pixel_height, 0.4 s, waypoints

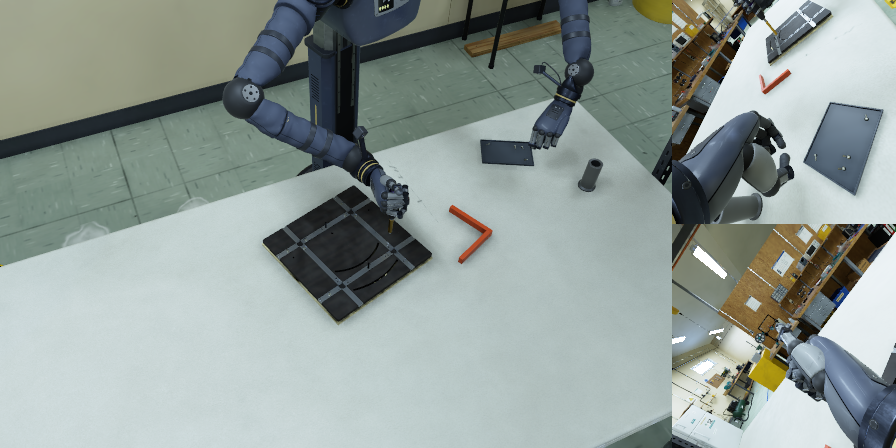R 194 1127 1024, 95 -7 -31, -32 -4 -95, 0, tips 64 96 80, 22 34 63, 5 30 59, -12 27 53, -27 39 71. L 565 1290 1366, 0 100 -1, 64 0 77, 1, tips 17 -35 107, 18 -58 108, 6 -43 74, -10 -40 66, -21 -39 59. Base. Camera 1369, 0 77 64, 100 0 0

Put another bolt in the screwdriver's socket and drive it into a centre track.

R378219246488523502500t500500500i500501499m500502500r501501498l500501497 L537147072501495501501t500500500i500500500m500500500r500500499l500500499 B500500500
